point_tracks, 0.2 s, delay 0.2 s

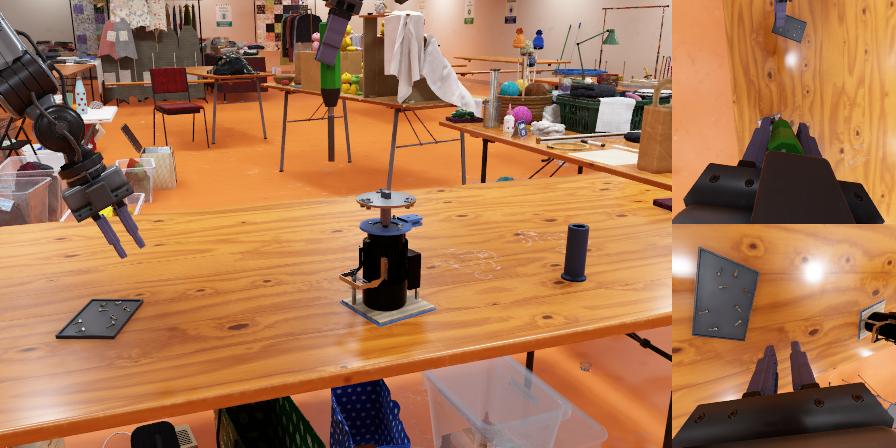R -333 34 1047, 40 85 34, 81 -50 30, 21. L -16 -271 1047, -33 91 24, -9 -29 95, 37. Base. Camera 1236, -1 -96 -29
0: (88.6, 178.9, 1.007)
1: (116.6, 250.7, 1.041)
2: (139.7, 237.5, 1.053)
10: (349.9, -20.0, 1.018)
11: (323.6, 54.1, 1.074)
12: (326.3, 55.5, 1.020)
base: (0.000, 0.000, 0.000)

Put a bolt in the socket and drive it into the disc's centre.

0: (91.2, 185.4, 1.012)
1: (110.5, 257.9, 1.048)
2: (132.8, 250.1, 1.051)
10: (350.0, -20.7, 1.018)
11: (324.5, 53.9, 1.056)
12: (325.5, 54.3, 1.037)
